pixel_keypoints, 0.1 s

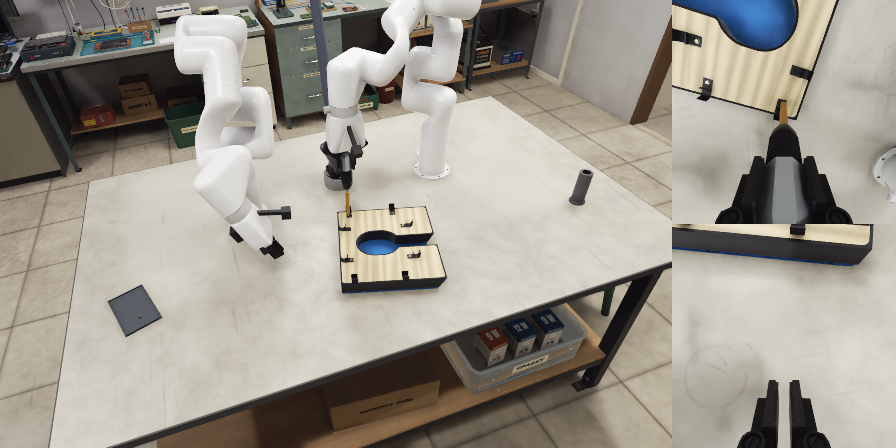R -163 65 1215, 49 63 61, 14 63 -76, 8. L 27 -175 1276, 5 76 65, -95 24 -21, 29. Camera 923, -6 -77 -64

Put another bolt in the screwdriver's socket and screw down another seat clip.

R411493500438528502438542497 L507346501505406503513403498
